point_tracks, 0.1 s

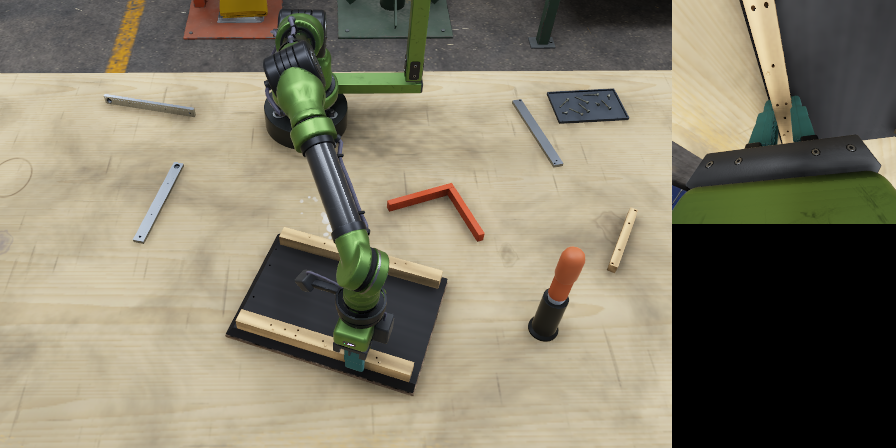R 34 198 1069, 0 64 77, 33 -72 61, 22. Camera 983, 0 -64 -77
0: (359.4, 309.8, 0.977)
1: (352.8, 364.7, 1.057)
2: (361.6, 341.5, 1.082)

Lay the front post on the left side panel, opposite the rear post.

0: (360.1, 310.1, 0.978)
1: (352.0, 368.7, 1.053)
2: (363.5, 338.2, 1.087)
